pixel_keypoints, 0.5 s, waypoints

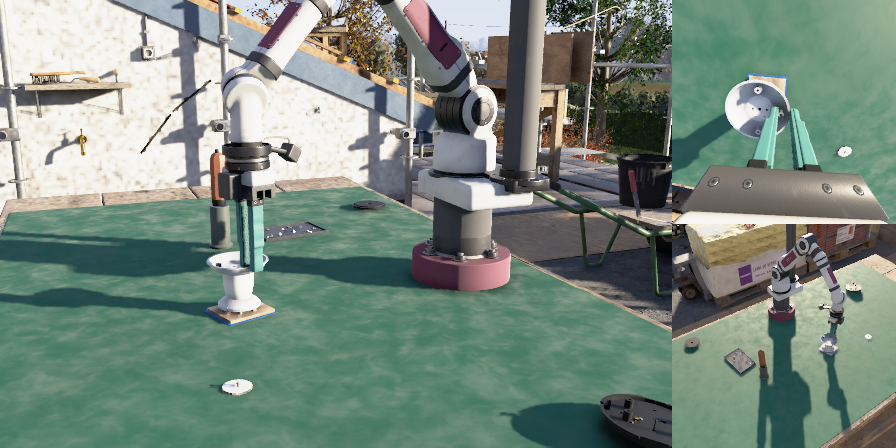R -124 54 1036, 1 97 23, 63 17 -76, 16. Camera 391, -1 -97 -24

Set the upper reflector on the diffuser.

R412437501406551506425562495
